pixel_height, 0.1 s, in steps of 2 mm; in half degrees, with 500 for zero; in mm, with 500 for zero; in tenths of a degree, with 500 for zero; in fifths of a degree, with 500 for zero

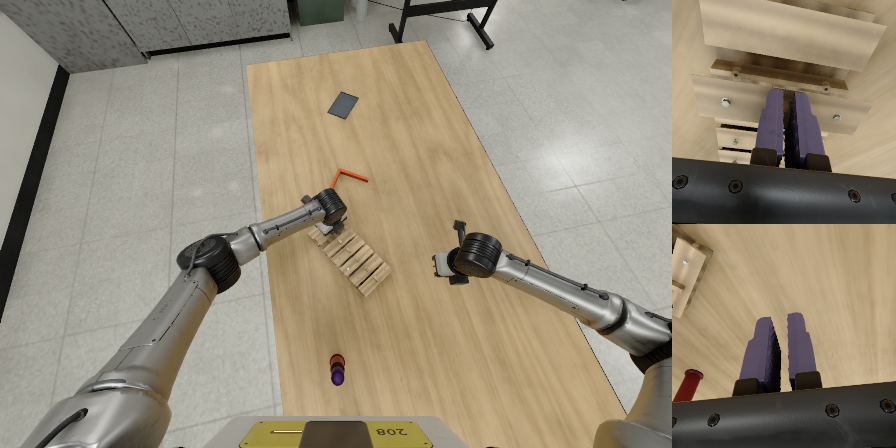R 297 664 124, 0 100 0, 100 0 0, 10. L -17 775 291, 0 100 -1, 74 1 67, 7. Base. Head 0 69. Camera 1612, 0 93 37, 100 0 0

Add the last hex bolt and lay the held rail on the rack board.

L330228415500500500493
